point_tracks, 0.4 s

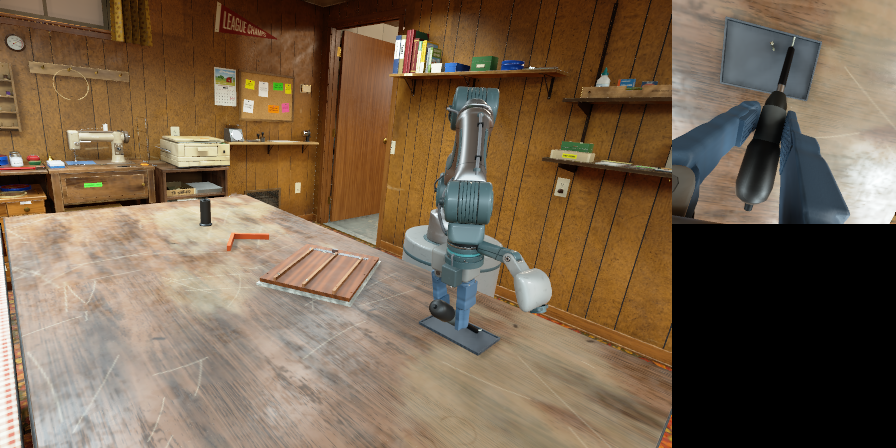R 246 193 757, 6 93 37, 60 26 -76, 30. Base. Camera 1213, 7 -96 -28
0: (462.3, 266.2, 0.713)
1: (447.9, 314.0, 0.776)
2: (469.2, 325.4, 0.738)
base: (0.000, 0.000, 0.000)

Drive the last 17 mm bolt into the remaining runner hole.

0: (463.4, 265.5, 0.712)
1: (451.0, 314.2, 0.772)
2: (468.6, 323.6, 0.741)
